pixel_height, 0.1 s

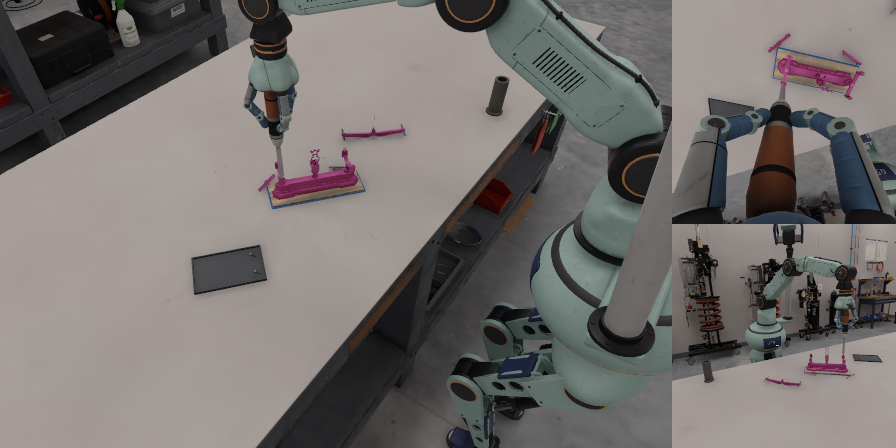R -121 604 858, 0 100 -3, 100 0 -5, 22, tips 0 -25 145, 15 7 144, -14 7 144. Base. Camera 836, 0 73 69, 100 1 0

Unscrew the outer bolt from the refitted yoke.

R277122231500500500485t499530483i482485487m525475476
